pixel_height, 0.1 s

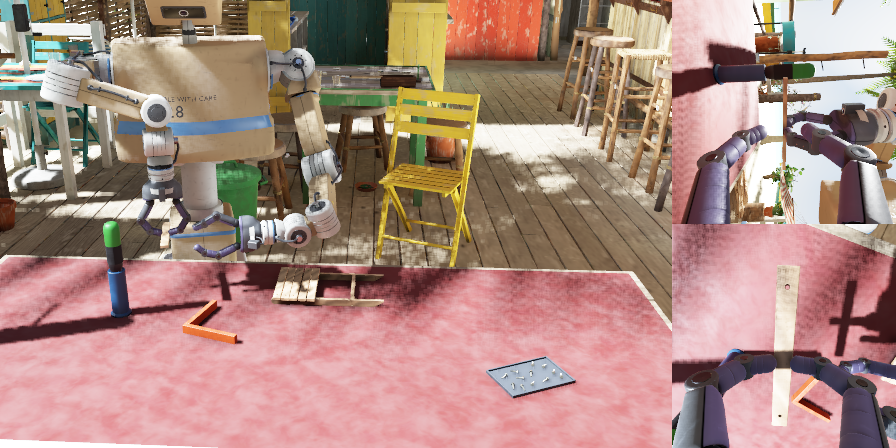R -408 678 1604, -1 100 0, 98 1 20, 12, tips 0 -15 130, 0 13 130. L -324 674 1587, -98 0 -20, 0 -100 0, 36, tips 0 27 146, 0 -26 146. Base. Camera 828, 0 37 93, 100 0 0

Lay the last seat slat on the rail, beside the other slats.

R170235153500500499488t500512493i500482489 L188237154500500500501t500500500i500500500 B500500500
